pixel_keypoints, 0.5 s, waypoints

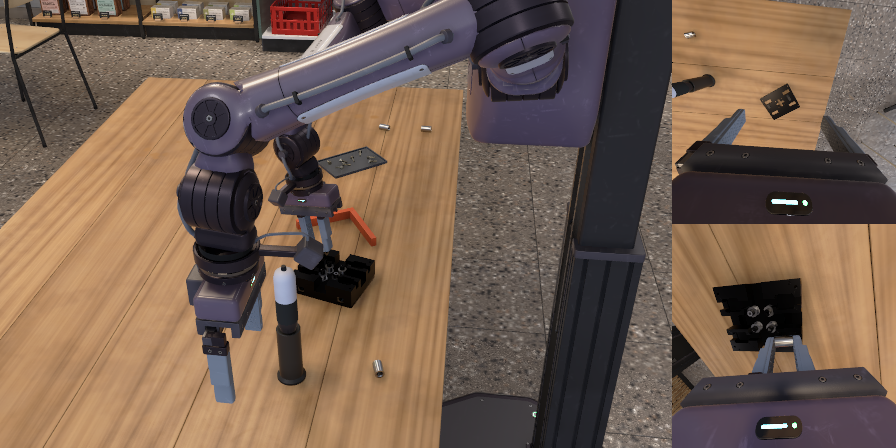R -32 37 1494, 19 87 46, -88 -6 47, 25. L -110 149 883, 3 84 54, -17 53 -83, 110. Base. Camera 896, -3 -84 -53

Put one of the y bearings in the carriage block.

R469450504486533508477531500 L393565500387753500418639500 B500500500
